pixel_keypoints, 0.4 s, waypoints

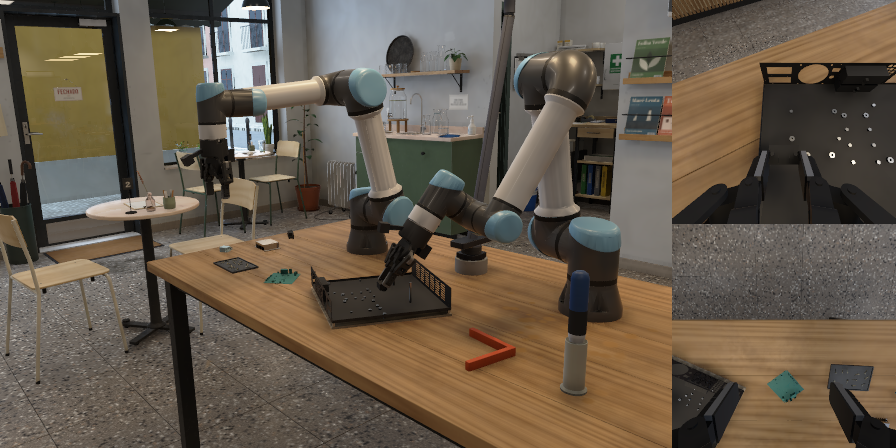R -330 -88 1630, 3 97 22, -63 -15 76, 85. L 131 130 1467, -53 84 8, -20 -21 96, 30. Camera 567, -3 -97 -22

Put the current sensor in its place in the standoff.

R378388500 L577521501549577497553584504
